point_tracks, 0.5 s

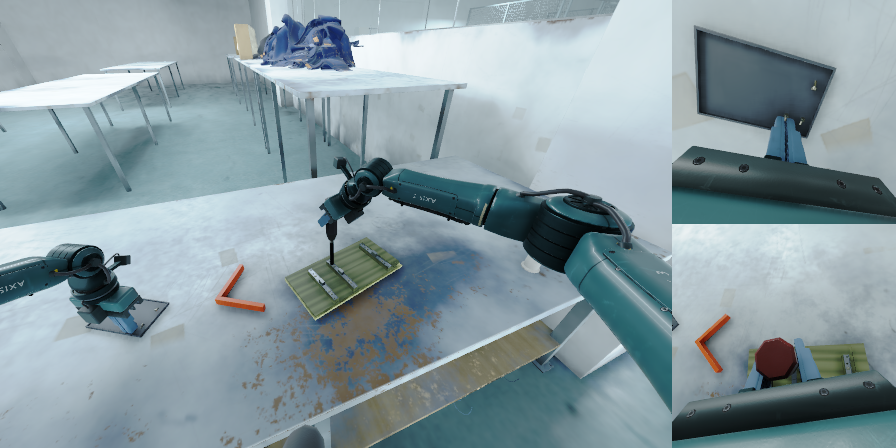R -20 -14 660, -45 37 81, 71 -41 58, 30. L -483 239 591, 0 82 57, 99 8 -11, 2. Base. Camera 1309, 0 -82 -57
0: (350.3, 196.9, 0.563)
1: (320.1, 221.6, 0.646)
2: (333.9, 214.1, 0.674)
10: (100.4, 291.4, 0.522)
11: (131.9, 326.2, 0.590)
12: (123.6, 325.1, 0.592)
base: (0.000, 0.000, 0.000)

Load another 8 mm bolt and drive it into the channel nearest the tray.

0: (349.8, 199.4, 0.567)
1: (324.0, 221.4, 0.658)
2: (329.8, 218.2, 0.670)
10: (100.9, 291.8, 0.524)
11: (131.8, 326.6, 0.591)
12: (124.1, 325.5, 0.594)
